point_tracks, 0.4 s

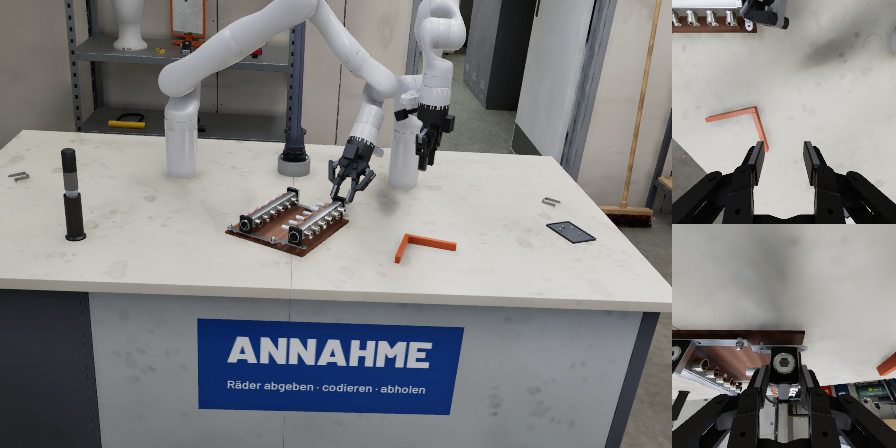R 18 -81 1912, -34 93 -16, 88 25 -39, 35. L 227 -163 1819, -7 90 42, 47 -35 81, 44. Camera 1566, 7 -90 -42
0: (357.2, 150.5, 1.931)
1: (332.9, 189.6, 1.922)
2: (351.3, 194.5, 1.901)
10: (431.7, 111.6, 1.768)
11: (430.4, 154.6, 1.845)
12: (421.1, 161.6, 1.793)

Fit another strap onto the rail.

0: (357.4, 150.6, 1.932)
1: (338.9, 191.2, 1.917)
2: (345.7, 193.1, 1.909)
10: (431.7, 111.6, 1.769)
11: (430.4, 154.6, 1.845)
12: (421.1, 161.6, 1.793)
